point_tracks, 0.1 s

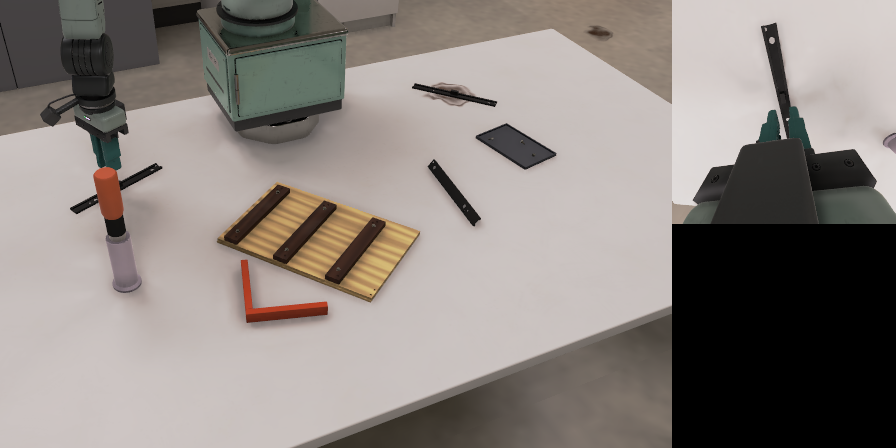R -433 -118 1437, -2 78 62, 76 42 -49, 17. Camera 884, 2 -78 -63
0: (97.0, 105.8, 1.362)
1: (102.0, 157.4, 1.446)
2: (113.9, 164.8, 1.427)

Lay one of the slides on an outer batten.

0: (100.9, 114.6, 1.377)
1: (105.6, 165.2, 1.461)
2: (117.4, 172.6, 1.442)
